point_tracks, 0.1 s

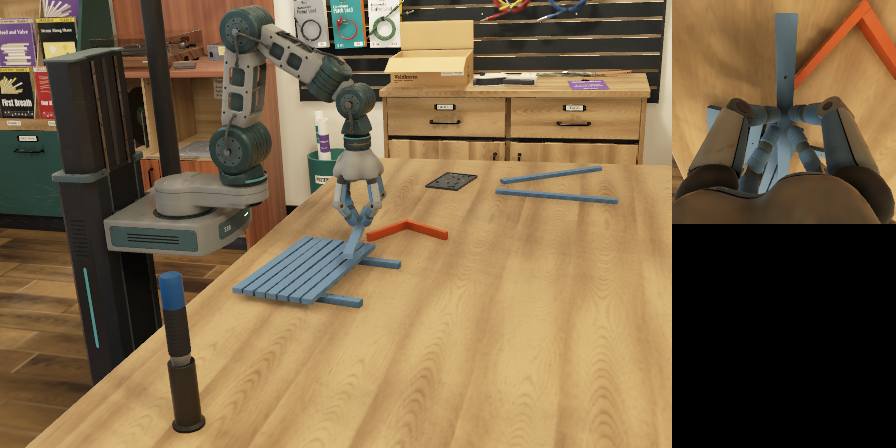R 54 -15 1795, 4 94 33, 59 24 -77, 21, tips 0 -19 156, 21 0 155, 0 21 156, -20 0 156. Base. Camera 1400, -5 -94 -32
0: (357.2, 164.4, 1.756)
1: (353.6, 214.3, 1.811)
2: (364.8, 218.6, 1.779)
3: (0.000, -0.019, 0.156)
4: (0.021, 0.000, 0.155)
5: (0.000, 0.021, 0.156)
6: (-0.020, 0.000, 0.156)
base: (0.000, 0.000, 0.000)

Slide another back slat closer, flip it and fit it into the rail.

0: (358.4, 170.7, 1.707)
1: (357.6, 222.7, 1.756)
2: (364.0, 225.7, 1.735)
3: (0.000, -0.010, 0.152)
4: (0.009, 0.000, 0.149)
5: (0.000, 0.006, 0.149)
6: (-0.006, 0.000, 0.149)
